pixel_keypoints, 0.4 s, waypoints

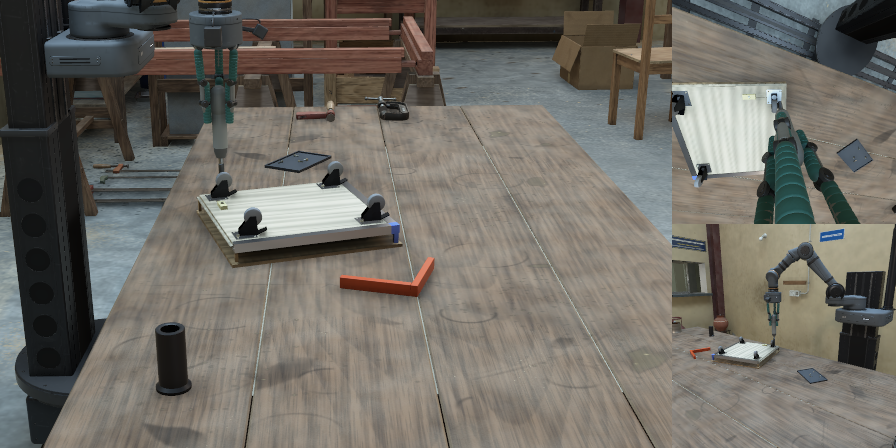R -229 -214 1972, 0 94 34, -88 -16 45, 33. Base. Camera 649, -1 -94 -33

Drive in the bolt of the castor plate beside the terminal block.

R381249501391341502375338499
